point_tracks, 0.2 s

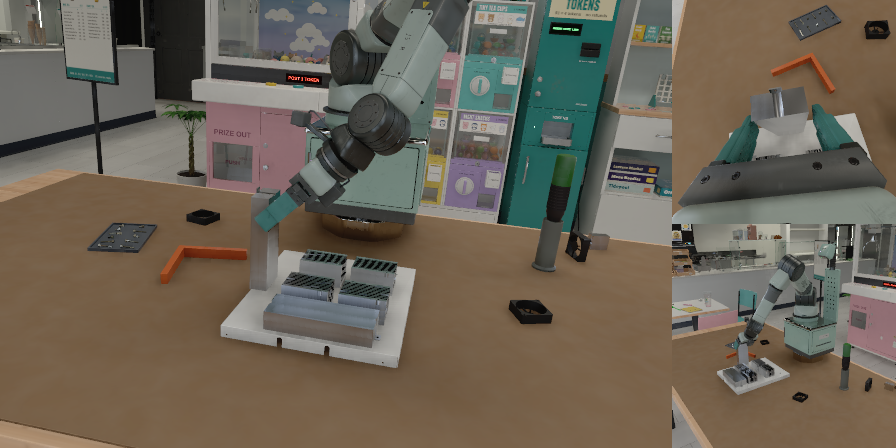R -100 -19 886, -74 57 36, 21 -31 93, 76. Camera 428, 7 -94 -33
0: (327.7, 166.6, 0.842)
1: (263.9, 220.5, 0.841)
2: (282.6, 203.4, 0.930)

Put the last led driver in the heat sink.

0: (326.2, 181.5, 0.849)
1: (263.1, 235.1, 0.848)
2: (281.7, 216.8, 0.937)
